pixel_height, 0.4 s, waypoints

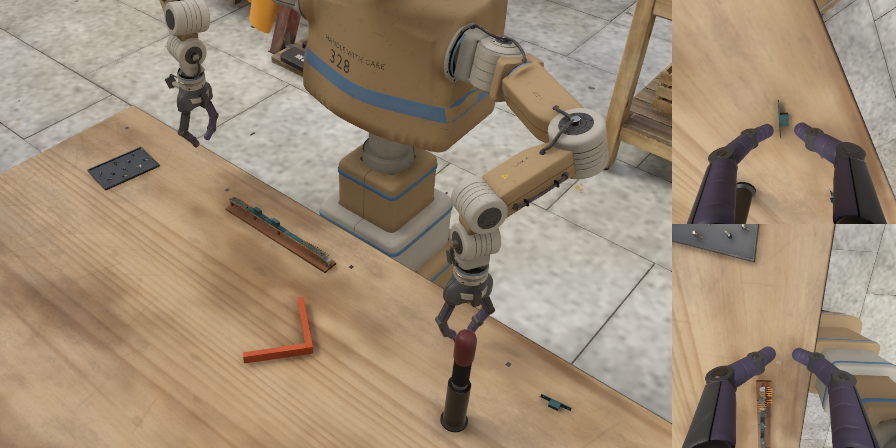R -328 1067 1488, 0 100 2, 66 -1 75, 18, tips 0 -18 146, 0 17 147. L 222 1133 958, 0 100 0, 95 0 32, 23, tips 0 20 146, 0 -20 147. Base. Camera 1178, -1 67 74, 100 1 0

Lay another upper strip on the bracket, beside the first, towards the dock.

R200137111500500500501t500499500i500500500 L463326024500500500499t500500500i500500500 B500500500
